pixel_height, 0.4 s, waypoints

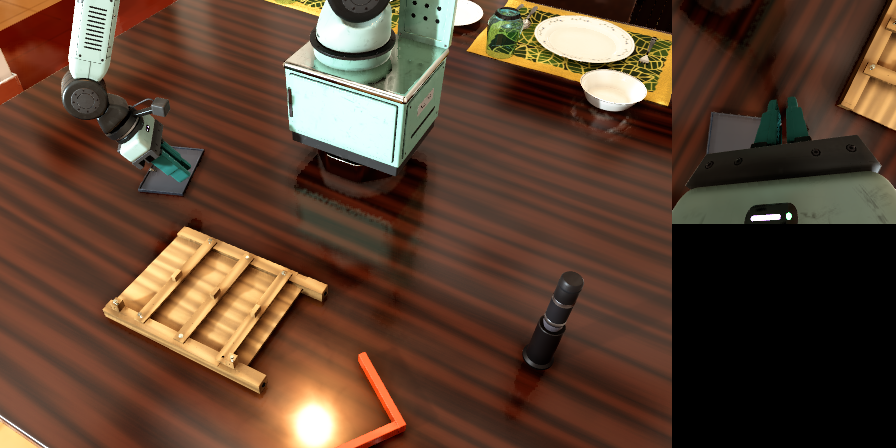R -299 733 869, 57 82 7, 12 0 -99, 13. Camera 813, 0 71 70, 100 0 0

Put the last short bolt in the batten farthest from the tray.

R148153055500529459500
